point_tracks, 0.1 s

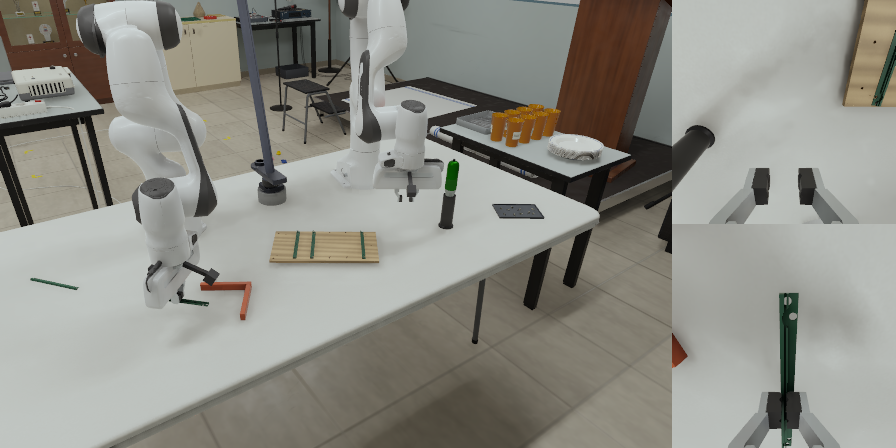R -372 168 1154, -1 87 49, -19 48 -86, 4. L 210 -79 1481, 0 87 49, -100 -1 0, 22. Camera 786, 0 -87 -49
0: (168.5, 251.4, 1.096)
1: (178.9, 291.7, 1.164)
2: (174.3, 297.7, 1.144)
10: (407.7, 159.4, 1.422)
11: (397.8, 196.6, 1.481)
12: (411.6, 196.7, 1.481)

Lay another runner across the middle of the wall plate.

0: (193.2, 245.2, 1.115)
1: (201.3, 285.0, 1.184)
2: (199.1, 291.1, 1.163)
10: (407.7, 159.4, 1.422)
11: (397.7, 196.6, 1.481)
12: (411.6, 196.7, 1.481)
